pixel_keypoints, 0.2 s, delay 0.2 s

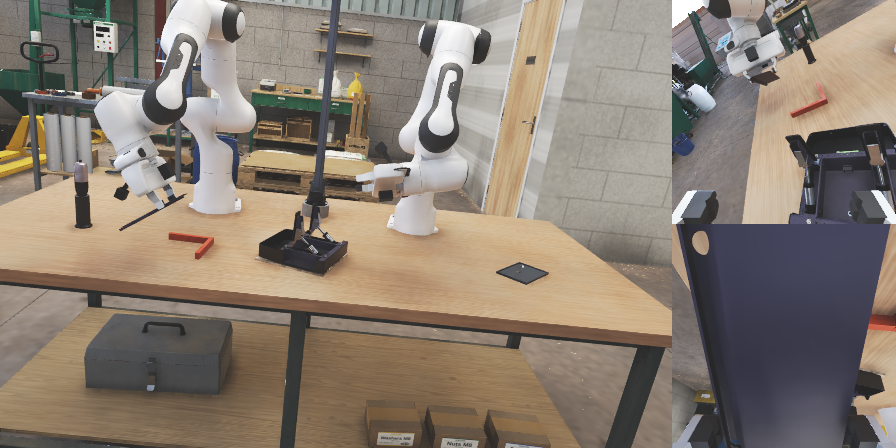R -433 -60 1261, 45 87 19, 2 -23 97, 73. L 66 -108 1329, -100 10 1, 3 19 98, 80. Camera 527, 10 -95 -30

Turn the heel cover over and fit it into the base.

R328389510356445509363441503 L555433496509438489513415491
